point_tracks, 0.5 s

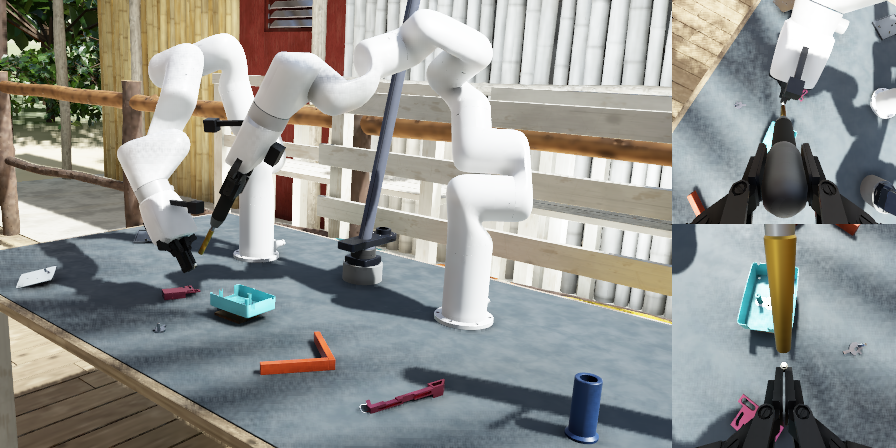R -322 77 1451, 45 89 -9, -52 18 -84, 2. L -201 -81 1346, -46 77 44, 27 -35 90, 35. Camera 518, 4 -97 -22
0: (161.3, 209.1, 1.462)
1: (188.6, 257.7, 1.460)
2: (181.4, 259.9, 1.441)
10: (258.7, 132.5, 1.293)
11: (239.5, 178.5, 1.371)
12: (228.4, 186.8, 1.321)

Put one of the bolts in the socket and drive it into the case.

0: (161.3, 209.1, 1.461)
1: (188.3, 257.8, 1.459)
2: (181.7, 259.8, 1.442)
10: (252.9, 145.0, 1.305)
11: (230.6, 192.4, 1.367)
12: (226.5, 195.6, 1.349)
